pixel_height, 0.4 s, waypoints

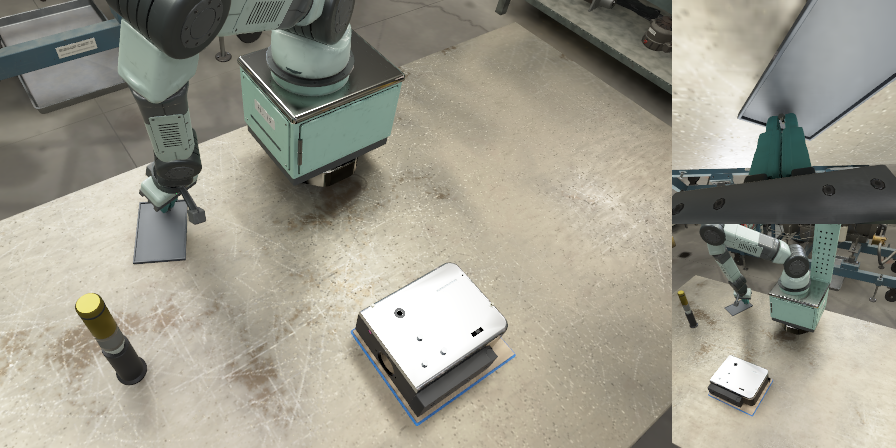R -284 806 643, -31 92 25, -63 0 -78, 6. Camera 829, 6 80 60, 100 -8 0

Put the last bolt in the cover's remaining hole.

R163203020500500500515
